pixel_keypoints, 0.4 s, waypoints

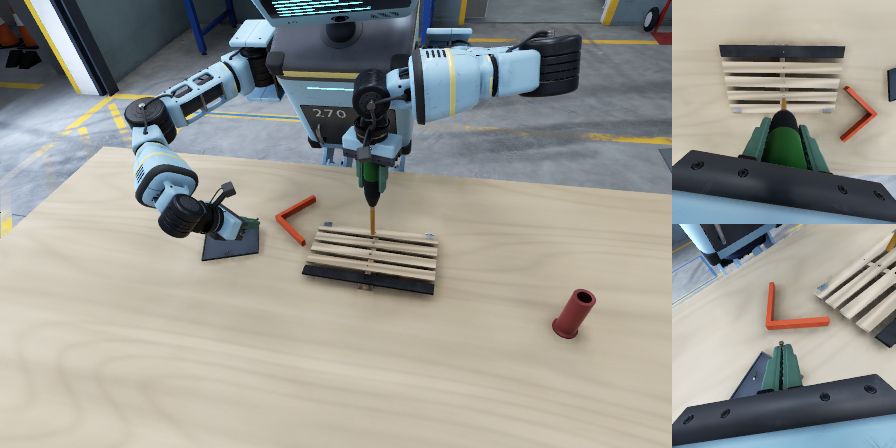R -208 -1 995, 54 8 84, 74 44 -52, 2. L 80 -89 868, 7 71 70, -89 -27 36, 37. Base. Camera 767, -7 -71 -70

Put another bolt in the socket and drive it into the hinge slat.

R376491530424494488425499489 L512352475510425470519429485 B500500500
